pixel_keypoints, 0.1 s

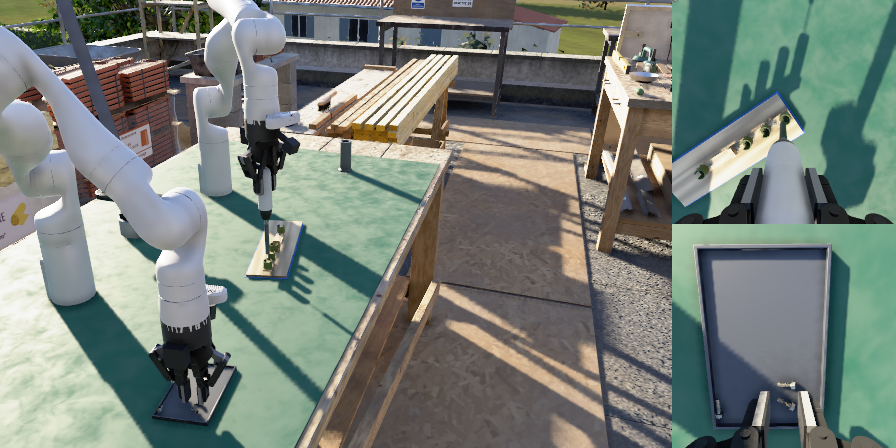R -235 272 975, -1 91 42, 98 8 -15, 21. L -157 -93 1308, -1 91 41, -61 32 -72, 32. Camera 702, 1 -91 -42

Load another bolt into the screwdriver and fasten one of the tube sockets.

R351654500 L426357501425438510431434492
